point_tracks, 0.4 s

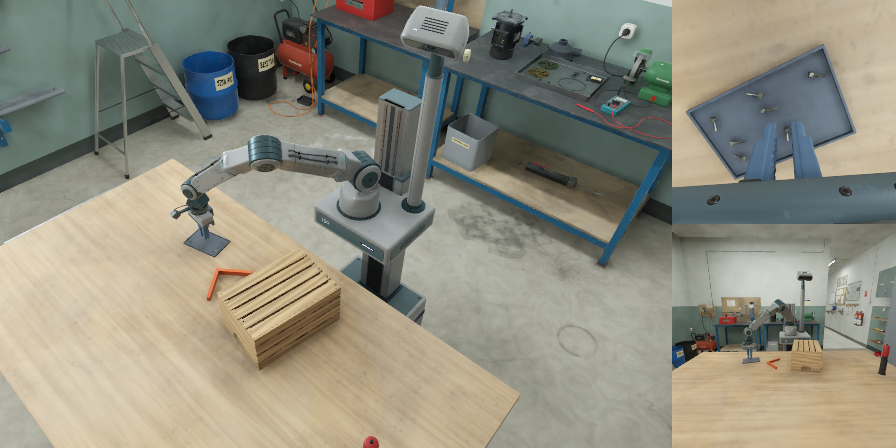R -492 38 1873, -2 73 68, -66 -52 54, 13. Base. Camera 1351, 2 -73 -68
0: (198.3, 209.1, 1.791)
1: (206.1, 235.5, 1.864)
2: (201.5, 230.9, 1.881)
base: (0.000, 0.000, 0.000)

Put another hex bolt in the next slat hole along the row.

0: (199.1, 212.5, 1.802)
1: (206.7, 238.6, 1.875)
2: (202.2, 234.0, 1.893)
